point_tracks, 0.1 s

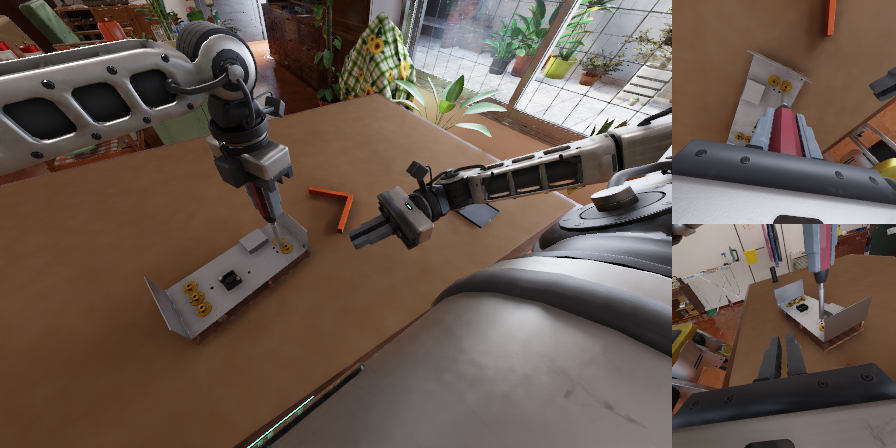R 40 28 415, -90 43 -7, -38 -71 59, 9. L -120 -32 391, 1 64 77, 84 41 -35, 28. Base. Head -33 50. Camera 455, 0 -64 -77
0: (413.2, 210.2, 0.423)
1: (360.1, 243.9, 0.407)
2: (353.1, 232.2, 0.424)
10: (244.4, 141.3, 0.299)
11: (276.5, 210.1, 0.383)
12: (256.3, 199.4, 0.400)
base: (0.000, 0.000, 0.000)
head: (-0.578, 0.872)

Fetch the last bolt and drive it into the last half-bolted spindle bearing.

0: (413.2, 210.0, 0.423)
1: (360.2, 244.1, 0.407)
2: (353.1, 232.1, 0.424)
10: (246.0, 142.8, 0.302)
11: (271.5, 207.6, 0.390)
12: (263.1, 203.2, 0.397)
head: (-0.575, 0.870)
